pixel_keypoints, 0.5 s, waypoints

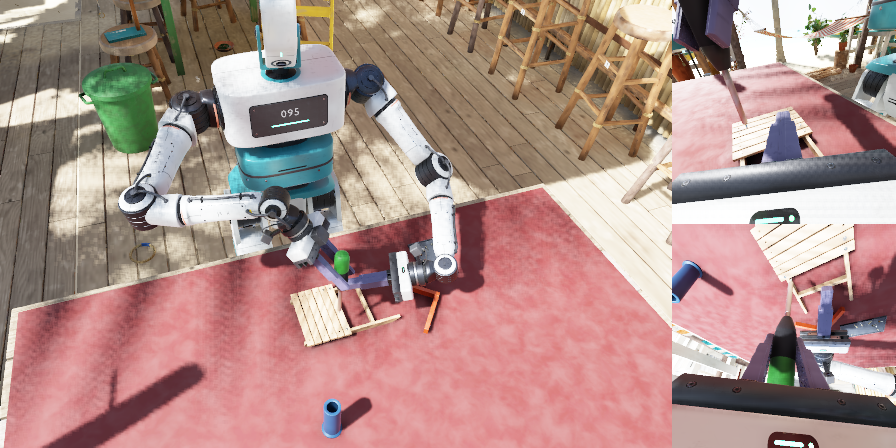R 23 129 1218, 60 67 44, 28 -69 66, 35. L 33 161 1363, -97 17 17, -1 -74 68, 0. Base. Camera 1186, 1 -69 -72

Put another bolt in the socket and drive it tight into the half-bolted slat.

R478557504507610513510600494 L538571492504604508507616504 B500500500
